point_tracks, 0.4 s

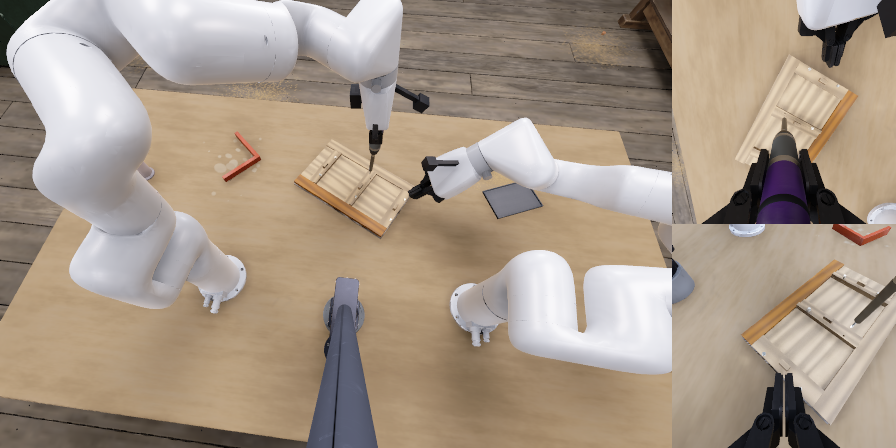R 220 -86 790, -70 39 60, -14 -90 41, 2. L 96 -224 712, 11 42 90, -11 90 -41, 29. Camera 785, 0 -41 -91
0: (461.1, 167.9, 0.718)
1: (419.0, 194.0, 0.785)
2: (416.8, 186.9, 0.794)
10: (376.3, 87.4, 0.604)
11: (374.8, 137.3, 0.702)
12: (376.0, 121.3, 0.722)

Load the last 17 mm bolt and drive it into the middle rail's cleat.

0: (456.4, 169.7, 0.722)
1: (415.1, 196.2, 0.789)
2: (412.6, 187.8, 0.800)
10: (377.0, 89.2, 0.607)
11: (375.7, 133.8, 0.711)
12: (376.2, 127.3, 0.720)
